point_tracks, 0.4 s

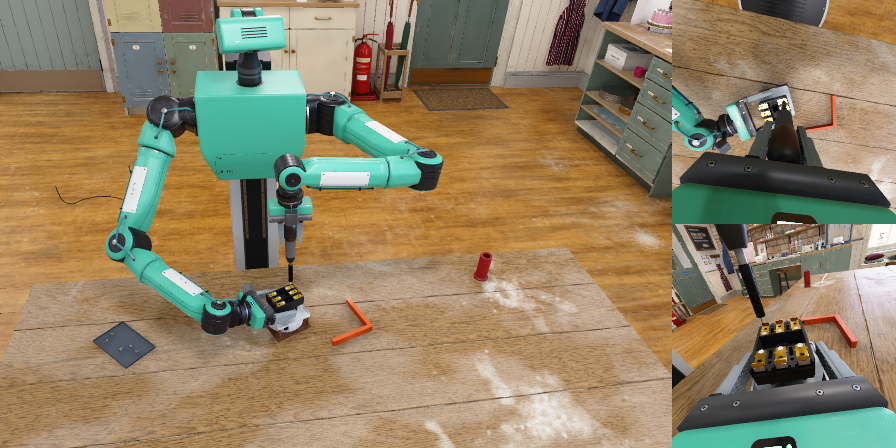R -151 225 1533, 77 -8 63, 58 50 -64, 90. L -123 40 1452, -4 81 58, 99 -6 16, 35. Base. Camera 1166, 5 -81 -58
0: (245.0, 310.0, 1.457)
1: (272.2, 291.0, 1.568)
2: (292.2, 313.9, 1.498)
10: (289.0, 200.8, 1.382)
11: (299.4, 237.4, 1.456)
12: (279.2, 238.7, 1.447)
base: (0.000, 0.000, 0.000)

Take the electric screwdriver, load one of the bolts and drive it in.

0: (244.6, 309.9, 1.457)
1: (274.9, 294.5, 1.557)
2: (288.4, 309.9, 1.510)
10: (288.9, 200.4, 1.381)
11: (297.6, 237.1, 1.455)
12: (281.0, 238.2, 1.448)
